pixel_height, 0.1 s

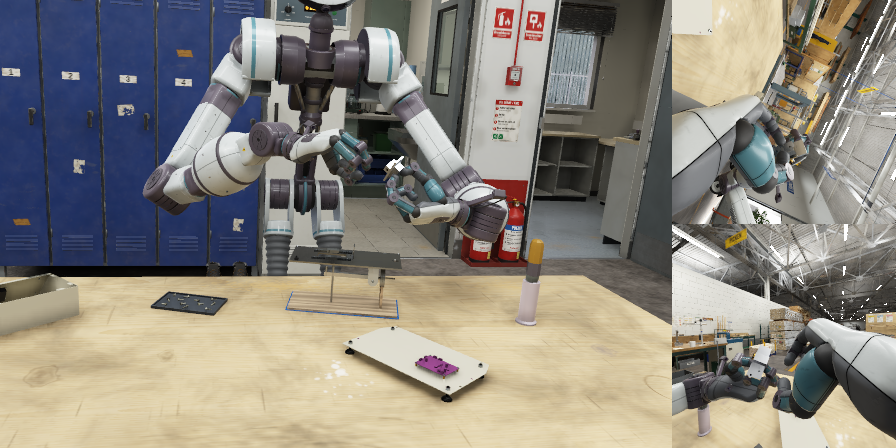R 76 205 1294, 78 59 -19, 26 -58 -77, 13, tips 24 35 133, 26 81 135, 8 54 92. L 140 197 1299, -71 -69 17, 63 -50 59, 4, tips 24 -40 133, 27 -72 135, 9 -56 79. Base. Camera 532, 2 24 97, 100 -6 0

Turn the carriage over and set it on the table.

R367174327500501498499t500500500m500500500 L390182312500500503496t501491496i501510495m500500500 B500500500
